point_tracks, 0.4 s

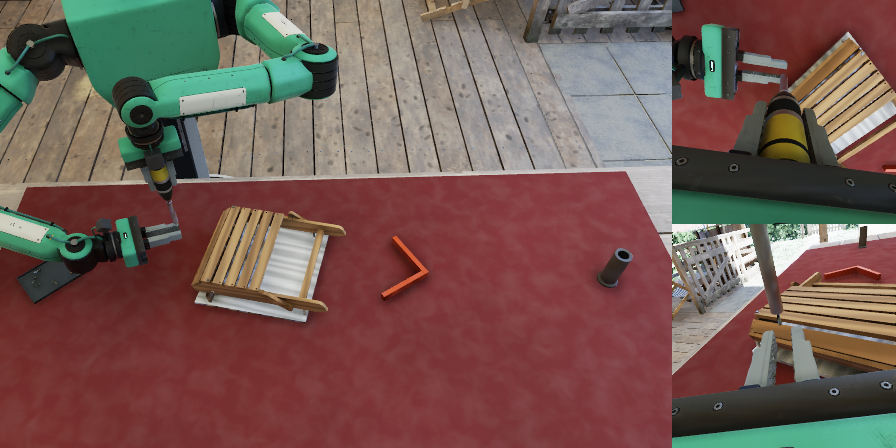R -373 17 1305, 92 -23 33, 39 72 -58, 16. L -365 -89 1182, -1 63 78, 92 -29 25, 34. Base. Camera 1136, 1 -64 -77
0: (120.0, 242.9, 1.266)
1: (172.3, 225.0, 1.316)
2: (175.7, 236.1, 1.295)
10: (146.9, 137.6, 1.089)
11: (174.1, 176.9, 1.188)
12: (148.4, 184.0, 1.175)
base: (0.000, 0.000, 0.000)

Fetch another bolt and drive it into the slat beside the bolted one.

0: (125.2, 242.1, 1.255)
1: (177.8, 226.3, 1.309)
2: (181.0, 235.6, 1.292)
10: (167.4, 129.2, 1.105)
11: (184.7, 170.8, 1.200)
12: (175.3, 173.4, 1.195)
